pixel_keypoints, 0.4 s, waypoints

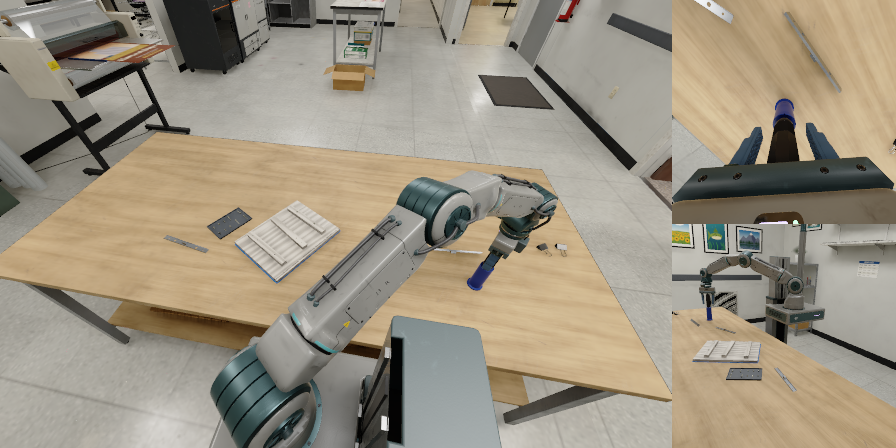R 455 101 789, -1 68 73, 66 -55 52, 62. Base. Head -80 47. Camera 785, 0 -68 -73

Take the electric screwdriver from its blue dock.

R672511504648565504658539503 B500500500
